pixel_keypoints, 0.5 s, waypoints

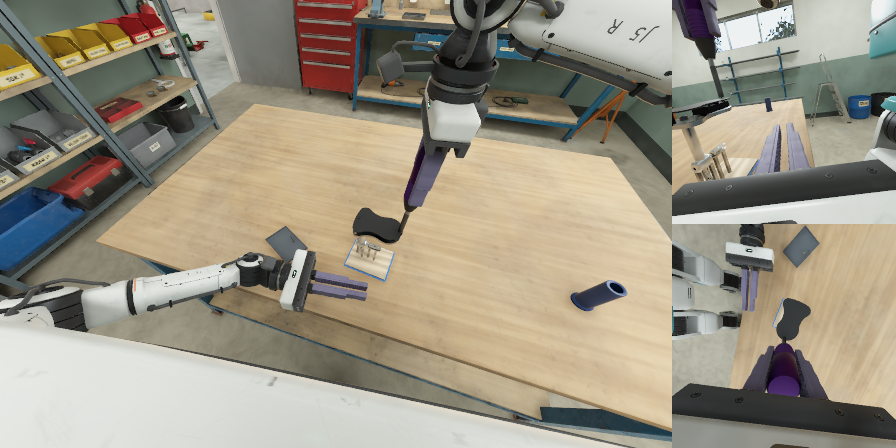R 147 -62 411, 1 61 79, 18 -78 60, 37. L 57 150 499, 98 17 -7, -18 78 -60, 11. Base. Head 10 52. Camera 584, 0 -61 -79

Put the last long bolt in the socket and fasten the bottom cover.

R609327429583445451582419441 L472583500 B500500500 E499500
